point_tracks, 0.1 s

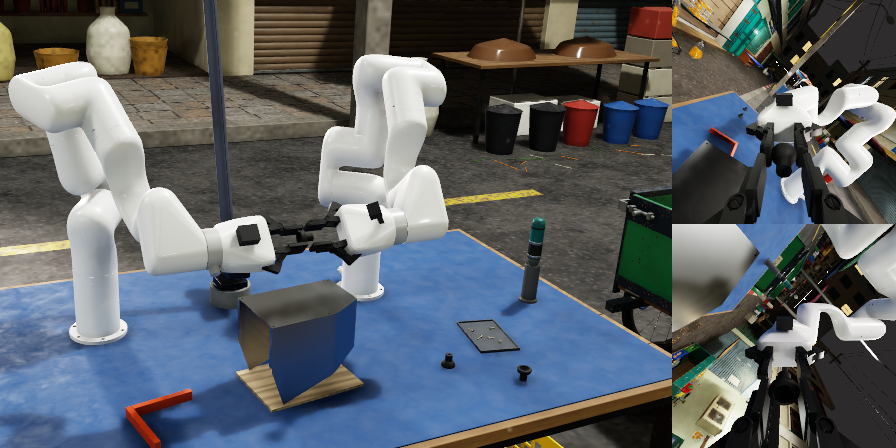R -85 29 1580, 90 -10 42, -27 -89 36, 29. L -32 23 1605, -90 11 -42, -27 -90 35, 36. Camera 882, 5 -94 -34
0: (231.0, 245.2, 1.529)
1: (293.8, 249.7, 1.571)
2: (287.5, 226.8, 1.589)
10: (372.8, 228.2, 1.656)
11: (315.0, 221.9, 1.615)
12: (322.6, 247.8, 1.595)

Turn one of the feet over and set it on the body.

0: (224.4, 243.5, 1.525)
1: (285.4, 244.1, 1.573)
2: (283.0, 234.0, 1.581)
10: (382.7, 227.4, 1.664)
11: (325.3, 222.3, 1.623)
12: (333.2, 247.9, 1.604)
